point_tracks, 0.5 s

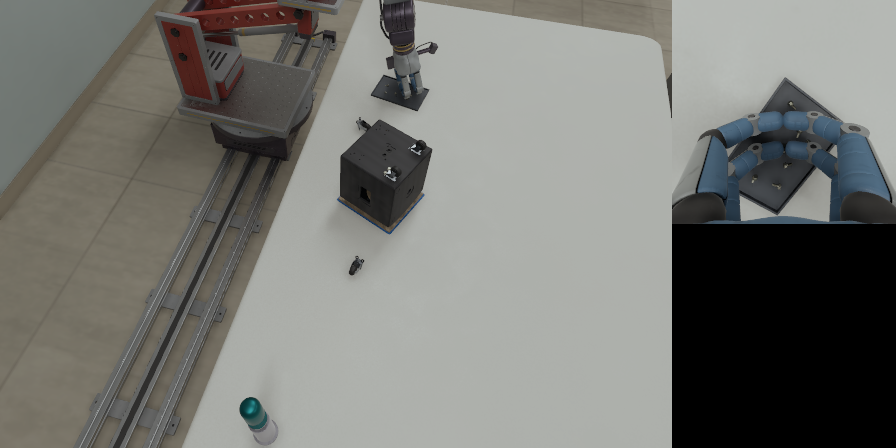R 218 -392 1434, 23 55 80, 19 78 -59, 0, tips 18 -8 130, 18 7 130, -18 9 131, -18 -9 131. Base. Camera 1001, 0 -54 -84
0: (404.4, 56.6, 1.338)
1: (408.2, 88.0, 1.440)
2: (410.1, 92.2, 1.428)
3: (0.018, -0.008, 0.130)
4: (0.018, 0.007, 0.130)
5: (-0.018, 0.009, 0.131)
6: (-0.018, -0.009, 0.131)
base: (0.000, 0.000, 0.000)

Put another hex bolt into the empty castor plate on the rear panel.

0: (402.3, 45.4, 1.289)
1: (409.7, 78.8, 1.388)
2: (411.3, 83.0, 1.376)
3: (0.018, -0.006, 0.129)
4: (0.018, 0.004, 0.128)
5: (-0.018, 0.004, 0.128)
6: (-0.018, -0.004, 0.128)
